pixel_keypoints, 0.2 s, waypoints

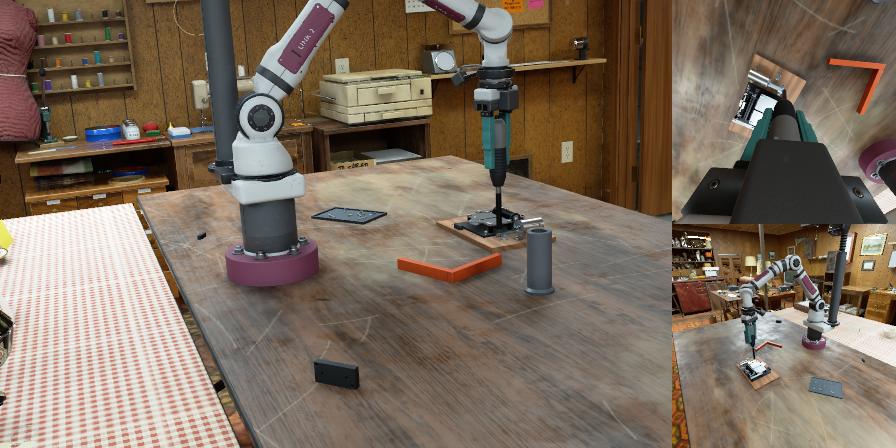R 304 -120 1531, 6 96 26, -76 22 -62, 33. Camera 450, -7 -97 -25

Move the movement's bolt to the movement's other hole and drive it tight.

R644312504652404501636409507
